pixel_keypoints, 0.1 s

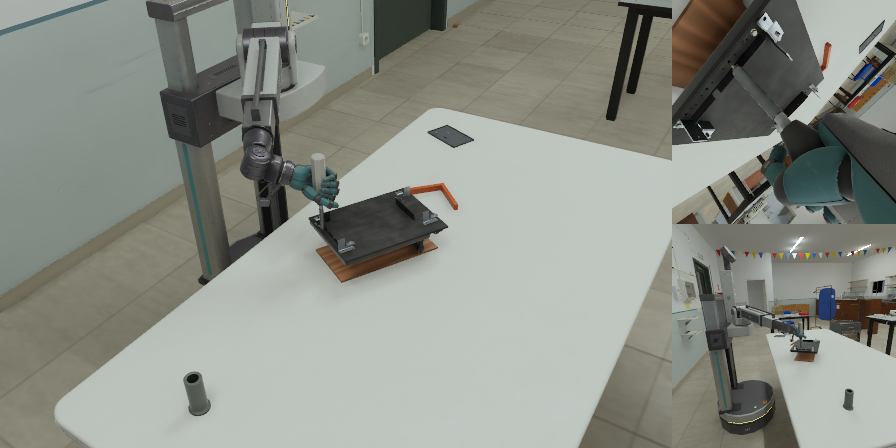R 8 -59 1634, 78 46 -43, 53 -11 84, 0, tips 36 65 101, 19 31 73, 5 29 74, -8 26 68, -21 27 68. Base. Camera 1103, -4 -82 -57

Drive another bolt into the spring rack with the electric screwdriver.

R467435501500467502504466502t497506497i500499493m500500497r500501490l502500485 B500500500
